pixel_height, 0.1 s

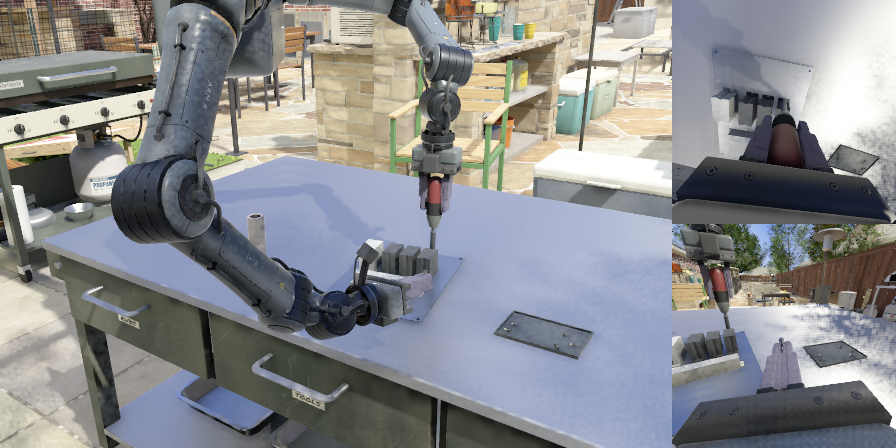R 139 499 1001, 79 5 61, 61 -19 -77, 2. L 196 445 1262, -2 100 -4, 90 0 -43, 34. Base. Camera 601, -1 36 93, 100 3 0

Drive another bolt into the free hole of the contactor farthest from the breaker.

R427280102499500499498 L433205153500500500476 B500500500
